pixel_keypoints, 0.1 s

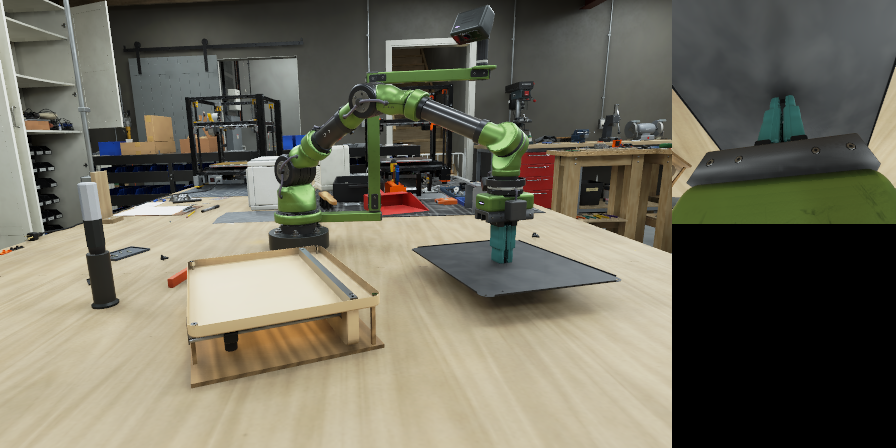R 325 62 817, 4 98 21, 98 -8 19, 8. Camera 301, -3 -98 -20

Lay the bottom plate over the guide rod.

R657443489650535492660534487
